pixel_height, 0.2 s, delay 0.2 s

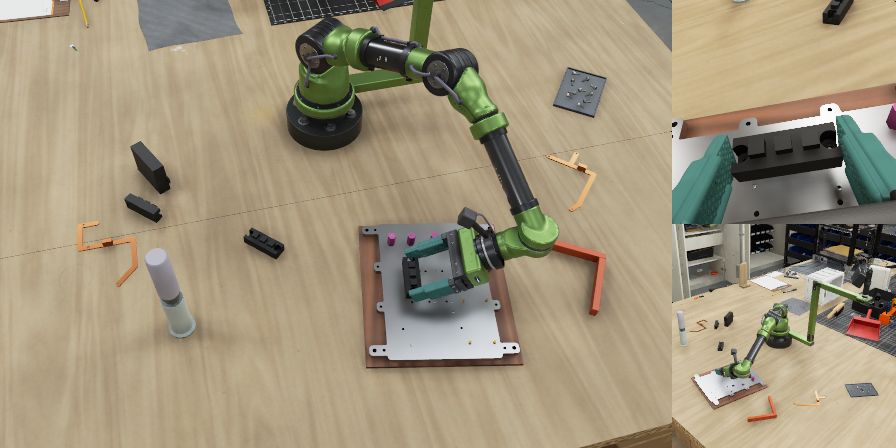R 146 969 629, -87 50 -2, -2 0 100, 76. Camera 1033, 0 79 61, 100 0 0

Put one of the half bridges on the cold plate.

R415274060500500500490
